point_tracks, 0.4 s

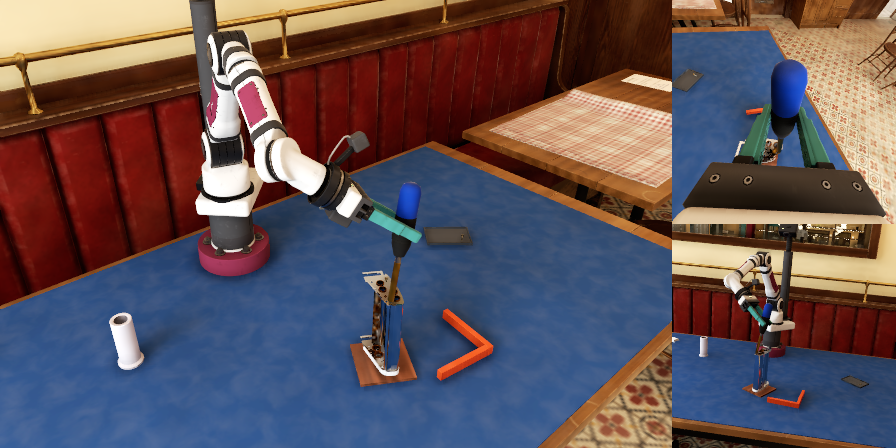R 115 8 928, 81 41 42, 24 42 -88, 34. Camera 804, 0 -85 -52
0: (346.8, 196.0, 0.878)
1: (401.1, 220.8, 0.952)
2: (412.9, 235.3, 0.904)

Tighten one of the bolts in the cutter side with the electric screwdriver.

0: (346.2, 197.3, 0.879)
1: (403.8, 226.7, 0.938)
2: (408.2, 232.1, 0.921)
